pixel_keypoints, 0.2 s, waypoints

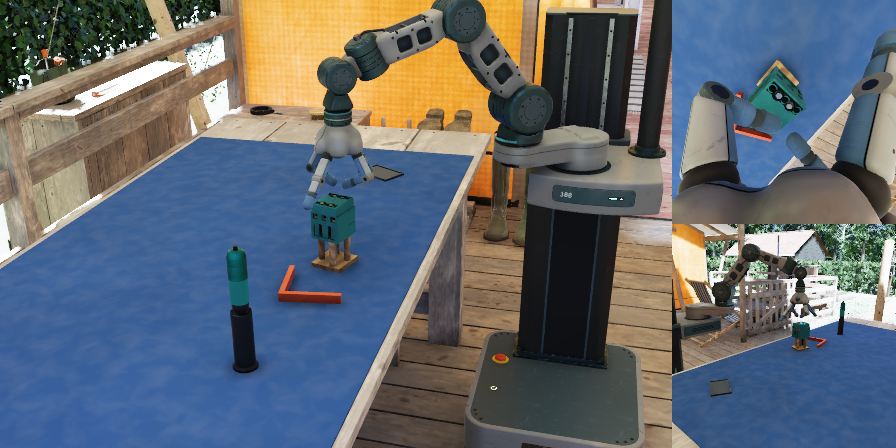R 9 -70 1794, 3 92 40, 84 20 -51, 16, tips 0 -18 127, 124 0 138, 0 17 127, -124 0 138. Base. Camera 823, -3 -92 -40

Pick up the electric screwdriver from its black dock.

R502357495495434496511439494t500501500i500500500m500501500r500500500 B500500500
